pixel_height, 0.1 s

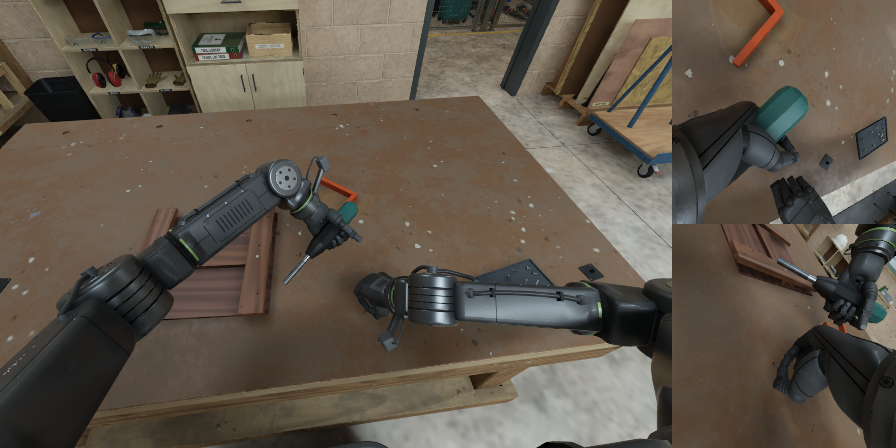R 65 569 267, 1 100 0, -64 0 77, 0, tips 15 34 90, 16 45 91, 6 37 56, -8 35 50, -18 34 45. L 41 495 386, 80 32 -50, 3 -86 -50, 0, tips 14 -25 105, 17 -31 98, 5 -36 69, -8 -32 67, -20 -31 65. Base. Camera 594, 0 76 65, 100 0 0

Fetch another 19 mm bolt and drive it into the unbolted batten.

R355305041500494500501t501501500i500499499m500500499r500500500l500500500 L357240095497502503500t503479494i503514489m500499494r500498488l502498485 B500500500
